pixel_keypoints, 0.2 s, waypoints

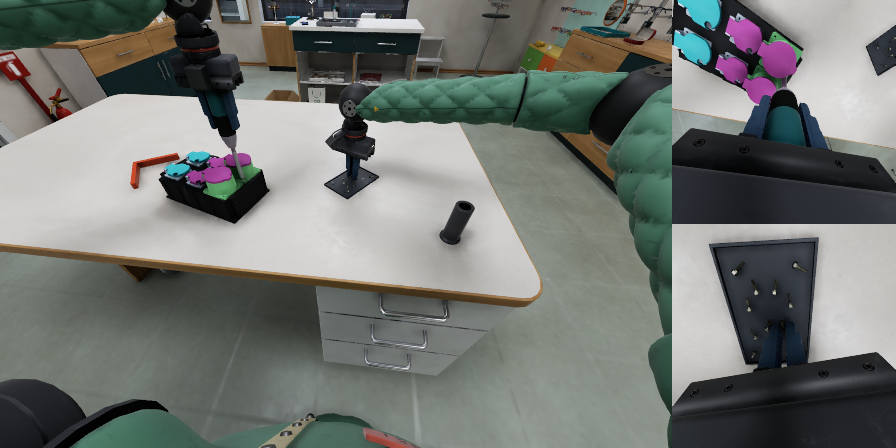R 51 -157 764, 0 70 72, -83 -39 39, 8. L -239 -218 529, 0 70 72, 99 8 -8, 36. Base. Camera 455, 0 -70 -72

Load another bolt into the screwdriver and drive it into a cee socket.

R517370502518425504513422499 L367248499399347499377345498 B500500500
